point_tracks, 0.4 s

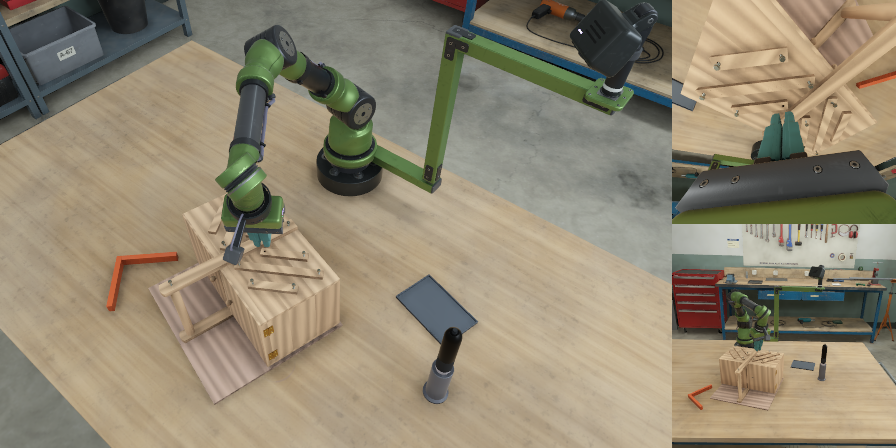R -133 24 984, 2 42 91, -100 -4 4, 6. Camera 1745, 0 -65 -76
0: (250.8, 206.9, 0.875)
1: (268.5, 236.7, 0.984)
2: (254.1, 236.1, 0.985)

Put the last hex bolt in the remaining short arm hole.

0: (250.8, 208.9, 0.877)
1: (266.8, 238.5, 0.986)
2: (255.7, 238.0, 0.986)
